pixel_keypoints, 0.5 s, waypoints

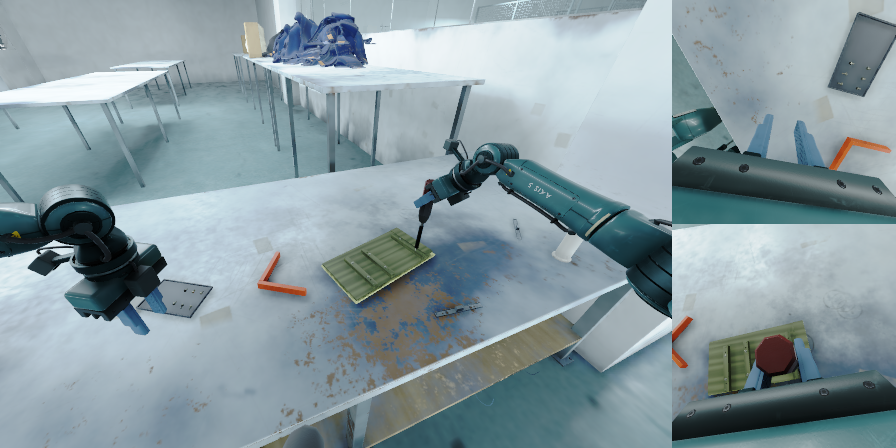R 236 -62 681, -37 31 87, 82 -33 47, 30. L -317 159 432, 0 82 57, 16 -57 81, 31. Base. Camera 1292, 0 -82 -57

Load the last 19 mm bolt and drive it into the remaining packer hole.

R622436502583468512588464492 L279561499 B500500500
